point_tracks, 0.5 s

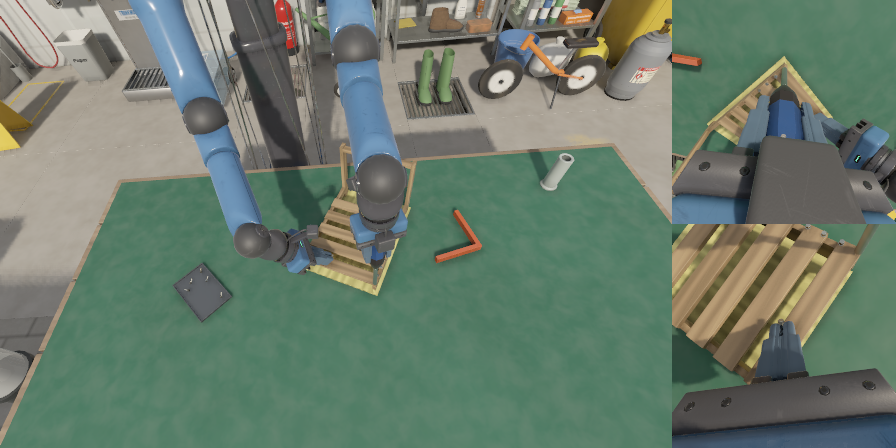R -26 88 835, 66 24 71, 33 76 -56, 2. L 84 58 680, 7 56 82, -96 27 -10, 34. Base. Camera 802, -6 -58 -81
0: (289.1, 248.6, 0.749)
1: (323.4, 253.8, 0.841)
2: (326.2, 260.9, 0.828)
10: (377.5, 217.7, 0.581)
11: (363.2, 254.7, 0.677)
12: (387.7, 247.6, 0.682)
base: (0.000, 0.000, 0.000)

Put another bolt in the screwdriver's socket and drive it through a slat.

0: (289.5, 249.4, 0.751)
1: (323.5, 254.2, 0.844)
2: (326.5, 262.1, 0.830)
10: (377.9, 214.5, 0.574)
11: (365.4, 251.4, 0.671)
12: (385.6, 245.7, 0.675)
